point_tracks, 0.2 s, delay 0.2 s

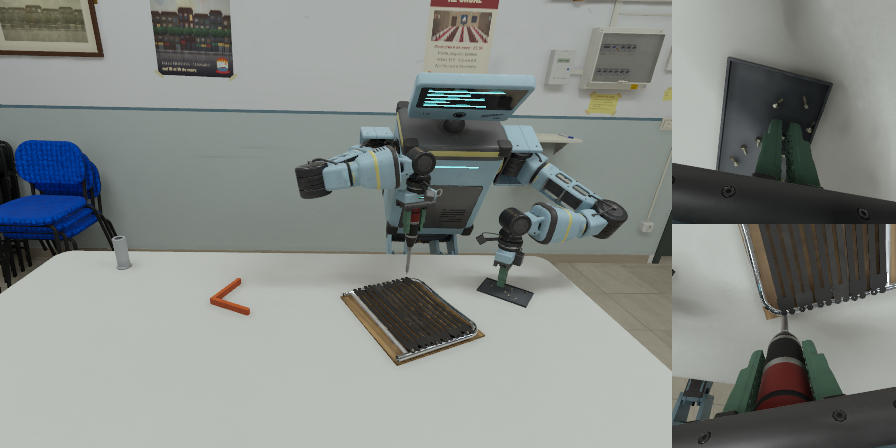R 235 13 1179, -3 92 39, -91 13 -38, 37. L 527 185 1231, -3 92 38, 61 -29 74, 6. Base. Camera 654, 2 -92 -38
0: (416.2, 189.6, 1.132)
1: (419.7, 225.9, 1.190)
2: (404.0, 228.5, 1.168)
10: (507.9, 247.2, 1.185)
11: (501.6, 279.4, 1.241)
12: (499.2, 282.8, 1.221)
base: (0.000, 0.000, 0.000)

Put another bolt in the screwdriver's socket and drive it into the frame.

0: (416.3, 189.2, 1.132)
1: (418.4, 225.7, 1.188)
2: (405.5, 227.8, 1.170)
10: (505.8, 249.1, 1.191)
11: (499.0, 280.8, 1.248)
12: (498.0, 284.7, 1.226)
